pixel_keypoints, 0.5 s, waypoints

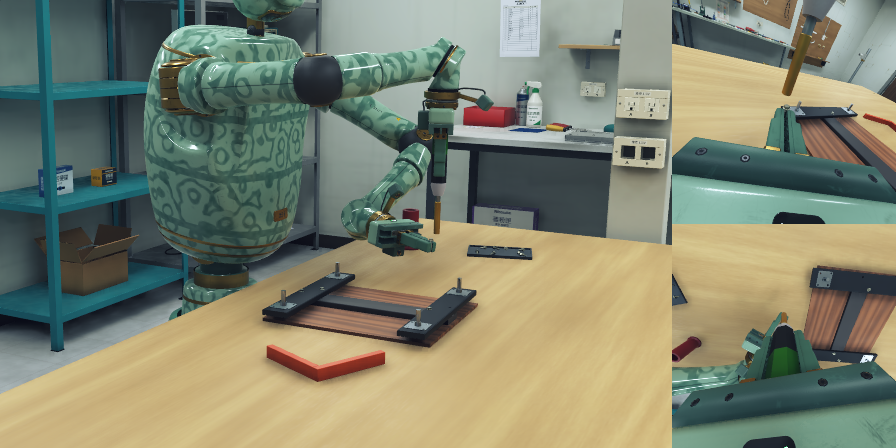R 202 -108 1859, -2 98 20, -10 20 -97, 30. L 183 44 1900, 62 25 -74, -77 5 -64, 3. Base. Camera 502, 2 -98 -20

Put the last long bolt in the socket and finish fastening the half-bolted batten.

R604324500601414492601416508 L549509499586532500592531497 B500500500
